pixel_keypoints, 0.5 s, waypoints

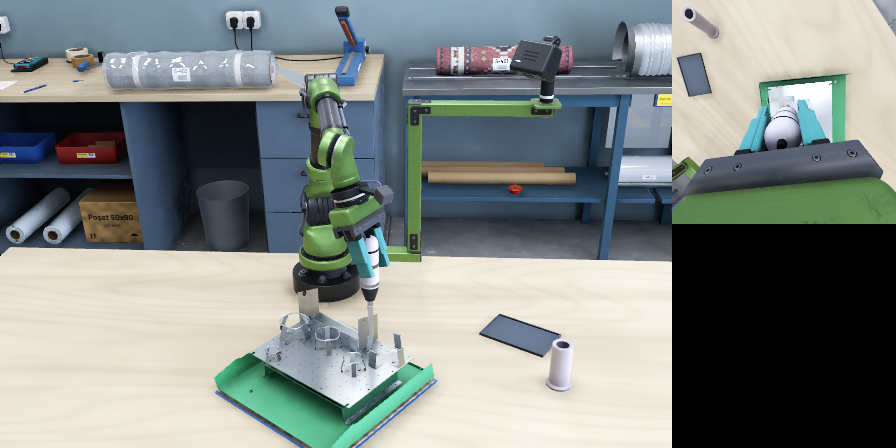R 68 75 1296, 31 93 21, -61 37 -71, 38. Camera 907, -4 -90 -42

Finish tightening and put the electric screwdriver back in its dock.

R633469480658556476644571482
